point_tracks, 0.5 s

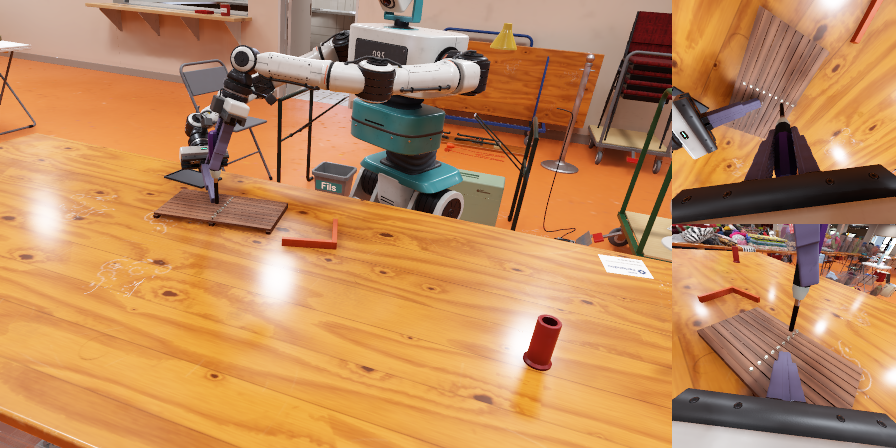R -329 -72 1317, 32 83 -45, -91 12 -41, 0. L -304 -152 1201, -37 89 28, 43 43 -80, 27. Base. Camera 570, 7 -89 -44
0: (204.7, 161.8, 1.371)
1: (217.1, 195.9, 1.321)
2: (209.7, 196.6, 1.313)
10: (227.2, 115.6, 1.168)
11: (214.3, 164.8, 1.182)
12: (210.0, 158.5, 1.220)
base: (0.000, 0.000, 0.000)

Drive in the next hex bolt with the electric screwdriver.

0: (205.0, 162.5, 1.372)
1: (217.6, 196.7, 1.323)
2: (210.0, 197.5, 1.315)
10: (226.7, 114.5, 1.165)
11: (212.5, 162.0, 1.190)
12: (210.6, 159.3, 1.206)
